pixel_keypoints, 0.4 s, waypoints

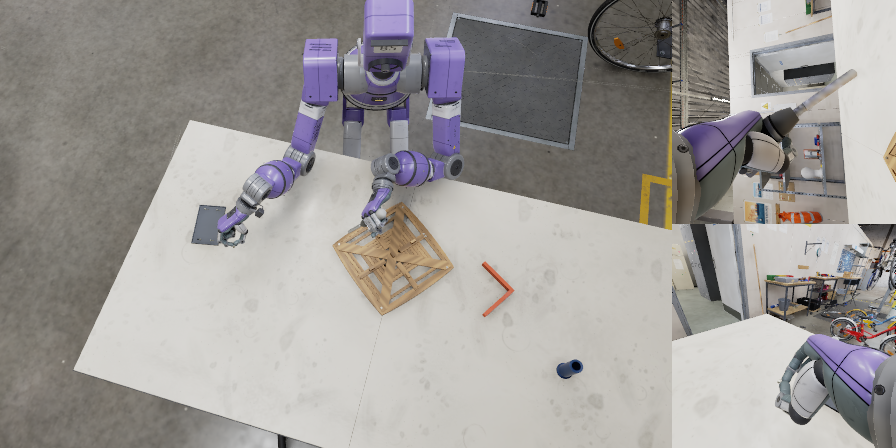R -325 71 1692, 6 80 60, -98 15 -9, 0, tips 18 41 106, 19 54 107, 7 45 62, -10 44 56. L 141 37 1573, 40 92 -5, 78 -31 55, 0, tips 35 -64 102, 20 -38 67, 5 -37 66, -10 -35 60. Base. Camera 1689, -3 -40 -92

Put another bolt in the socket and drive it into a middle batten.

R392496482409541479403544478t500503499i501497498m500500500r500499500 L531460490548515487544518485t499500500i501492490m500492494r500493493 B500500500
